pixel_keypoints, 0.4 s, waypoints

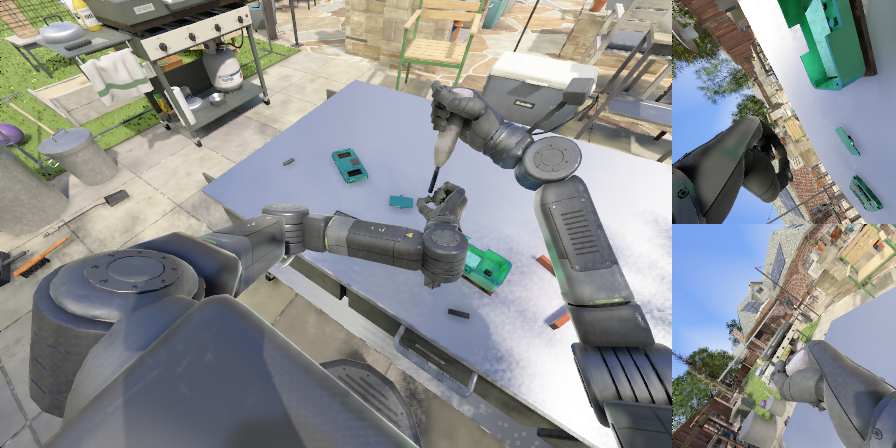R 157 -223 446, -97 -21 8, 22 -80 56, 0, tips 36 64 103, 19 35 75, 5 33 74, -9 28 72, -20 27 69. L 216 -66 593, -31 -54 78, -95 22 -22, 0, tips 17 -40 106, 19 -53 108, 6 -43 71, -10 -41 64, -21 -39 58. Base. Head 35 50. Camera 591, -3 -60 -80

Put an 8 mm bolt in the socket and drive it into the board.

R654330497585318499585309499t498510494i501507477m500510476r499511475l498514478 L625497490t500499499i500501499m500500500r500500499l500500500 B500500500
